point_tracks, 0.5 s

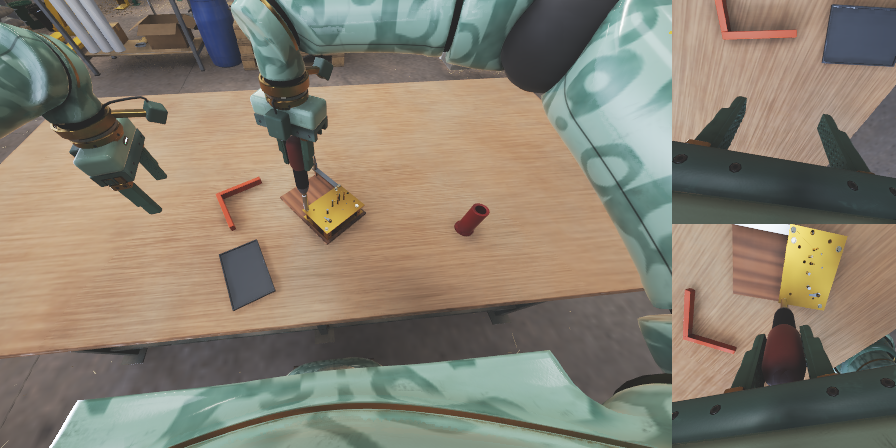R -74 -125 438, -1 54 84, 91 36 -22, 35. L -350 -66 434, 0 54 84, 29 80 -52, 80. Base. Camera 512, 0 -54 -84
0: (286.6, 96.7, 0.337)
1: (285.1, 154.8, 0.445)
2: (309.7, 163.1, 0.432)
10: (99.5, 134.9, 0.333)
11: (150.8, 208.9, 0.408)
12: (157.6, 171.3, 0.460)
base: (0.000, 0.000, 0.000)

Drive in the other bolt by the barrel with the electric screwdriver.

0: (287.4, 101.3, 0.345)
1: (287.8, 158.5, 0.450)
2: (307.7, 165.2, 0.440)
10: (99.7, 135.0, 0.333)
11: (150.9, 208.9, 0.408)
12: (157.8, 171.4, 0.460)
